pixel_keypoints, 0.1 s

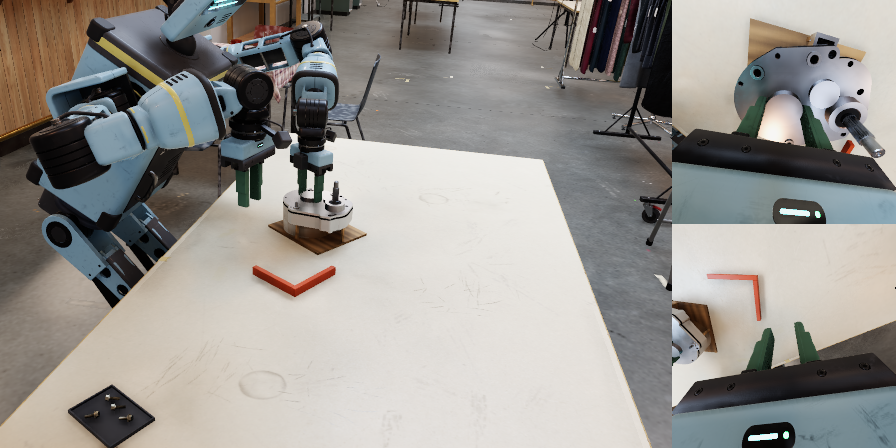R -164 -52 1114, -5 90 44, -43 37 -82, 30. L -66 -77 1491, -5 90 43, 69 35 -64, 48. Base. Camera 1446, 5 -90 -44

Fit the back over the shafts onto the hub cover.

R413367500 L475387500481460503466449498
